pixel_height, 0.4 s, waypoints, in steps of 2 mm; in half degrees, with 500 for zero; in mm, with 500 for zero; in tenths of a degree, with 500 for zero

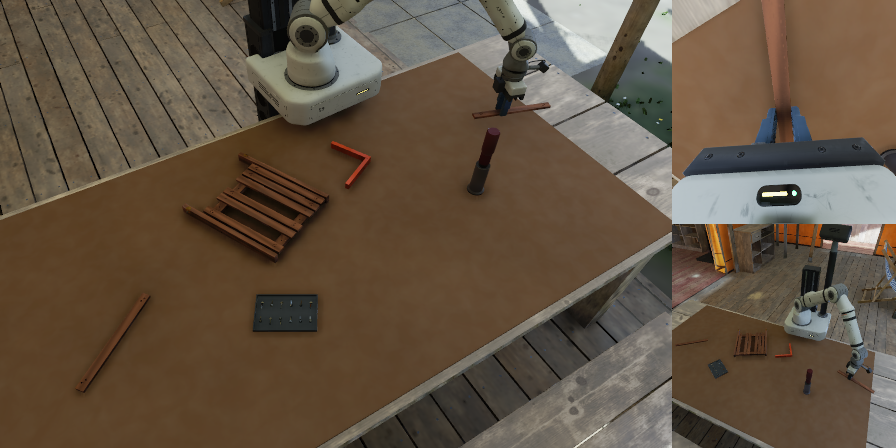R 515 1024 1268, 0 100 1, 22 1 -98, 20. Base. Camera 1849, 0 78 62, 100 -1 0

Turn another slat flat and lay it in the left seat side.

R478087468499513501494 B500500500
